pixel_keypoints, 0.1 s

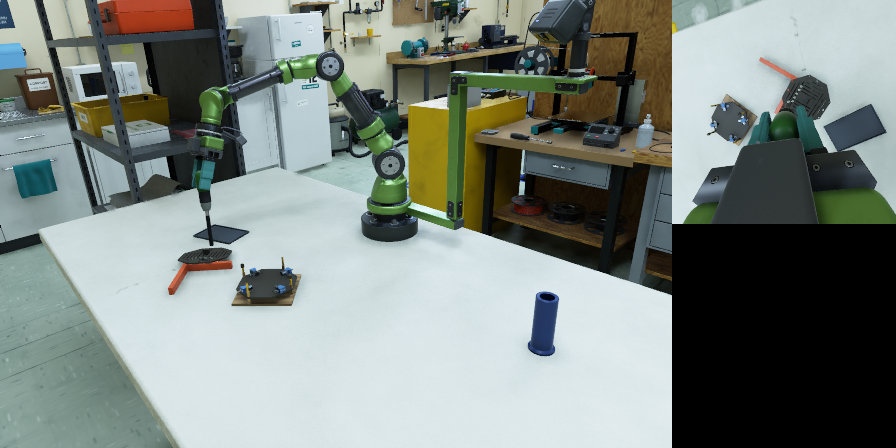R -351 -103 1256, -16 99 5, -62 -14 77, 36. Camera 590, -6 -92 -38

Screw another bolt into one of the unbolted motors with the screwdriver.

R373378505368447516364446494
